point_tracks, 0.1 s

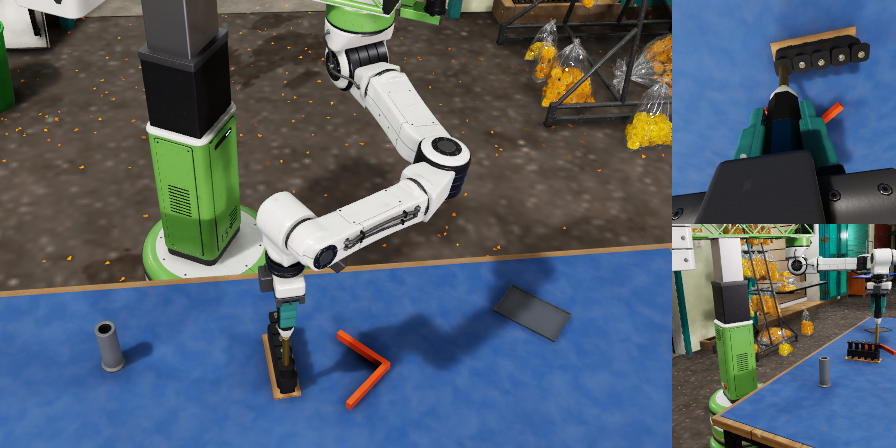R -89 158 1339, -5 73 69, -22 -68 70, 30. Base. Camera 1275, 5 -73 -68
0: (285.2, 265.2, 1.256)
1: (287.4, 322.1, 1.321)
2: (282.8, 300.9, 1.356)
base: (0.000, 0.000, 0.000)

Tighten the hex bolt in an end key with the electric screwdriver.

0: (285.2, 268.3, 1.263)
1: (286.1, 318.4, 1.338)
2: (284.2, 309.9, 1.353)
